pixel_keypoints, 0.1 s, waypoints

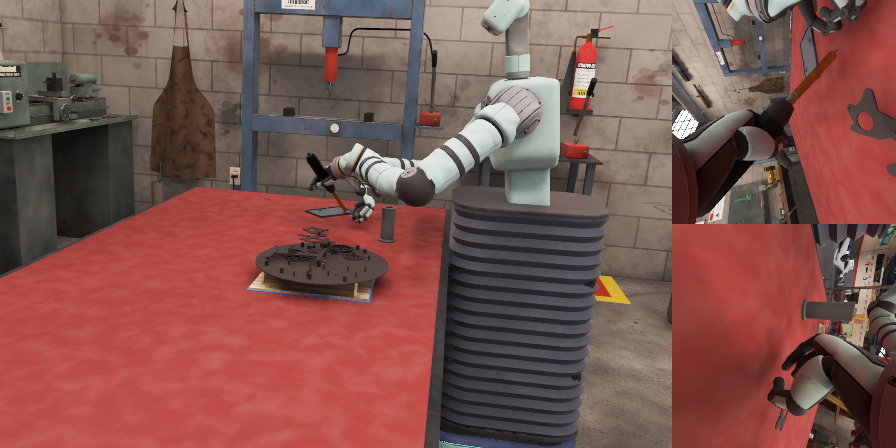R 53 -10 1999, -65 76 2, 37 33 -87, 6, tips 15 27 91, 14 54 93, 6 36 61. L -70 -100 1875, -79 58 23, 3 40 -92, 0, tips 14 -58 96, 17 -62 105, 4 -32 101. Base. Camera 501, 5 -97 -25

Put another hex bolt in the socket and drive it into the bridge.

R540440494515483503518488498t500499500i500499499m500500500 L508404481474442474473439475t503479483i500508499m500504498 B500500500
